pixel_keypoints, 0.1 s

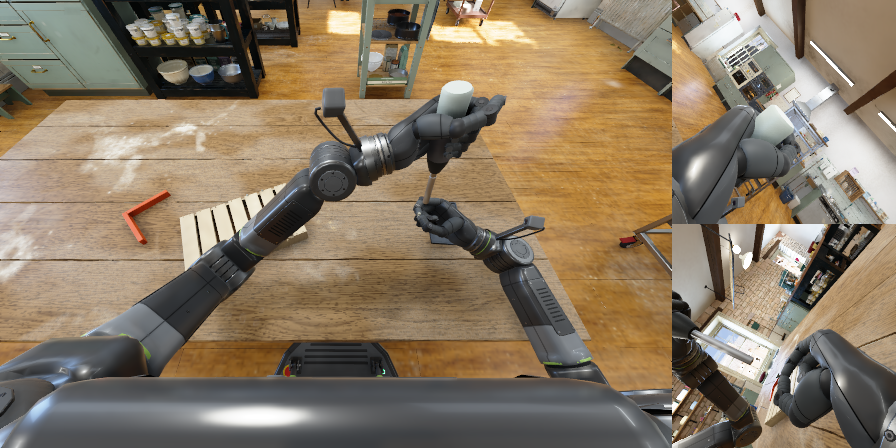R 168 -15 478, -96 6 -29, -21 -83 52, 0, tips 18 41 106, 19 54 107, 7 45 63, -10 43 56, -22 42 51. L 202 -116 270, 85 29 -44, -45 84 -30, 0, tips 35 -63 103, 20 -35 71, 5 -34 71, -9 -29 66, -22 -28 66. Base. Head 0 53. Camera 1323, 0 -53 -85

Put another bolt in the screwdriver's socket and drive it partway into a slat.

R622484500579496496575480503t500504497i501495497r500499501l501499500 L578346498672379533675361535t499498499i502490484m501489484r498486488l500487481 B500500500
